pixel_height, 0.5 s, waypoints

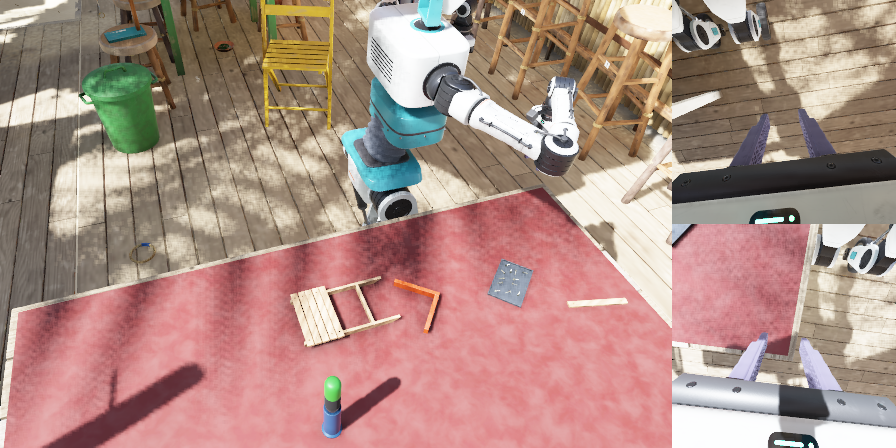R 646 1018 1273, 0 100 0, -31 0 95, 54. L 472 1017 1804, 0 100 0, -32 0 95, 49. Base. Camera 1186, 1 72 69, 100 -1 0

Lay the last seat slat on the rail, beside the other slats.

R534158168500499500496 L451072169500498500500 B500500512
